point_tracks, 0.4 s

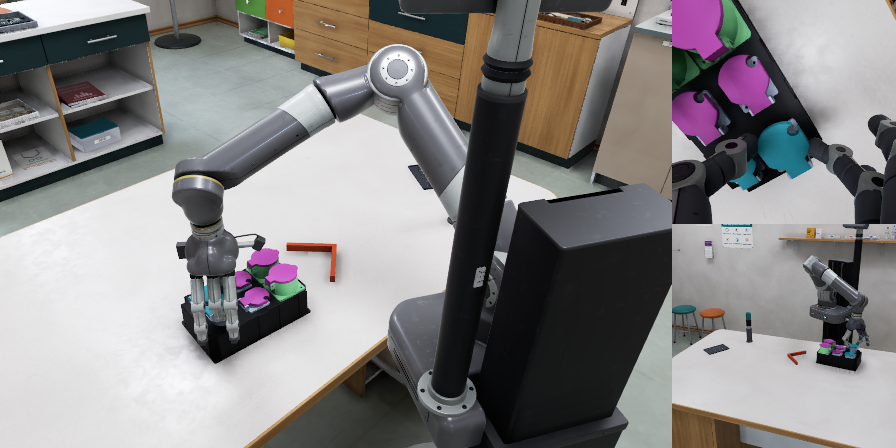R -232 157 1165, 4 82 57, 7 57 -82, 50, tips 0 -38 176, 30 95 176, 0 35 178, -30 95 176. Base. Camera 915, 1 -82 -57
0: (212.2, 253.8, 1.096)
1: (223.1, 288.5, 1.194)
2: (219.9, 311.7, 1.137)
3: (0.000, -0.038, 0.176)
4: (0.030, 0.095, 0.176)
5: (0.000, 0.035, 0.178)
6: (-0.030, 0.095, 0.176)
base: (0.000, 0.000, 0.000)

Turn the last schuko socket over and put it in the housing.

0: (213.3, 253.7, 1.103)
1: (223.5, 291.9, 1.192)
2: (220.9, 309.6, 1.147)
3: (0.000, -0.024, 0.173)
5: (0.000, 0.014, 0.172)
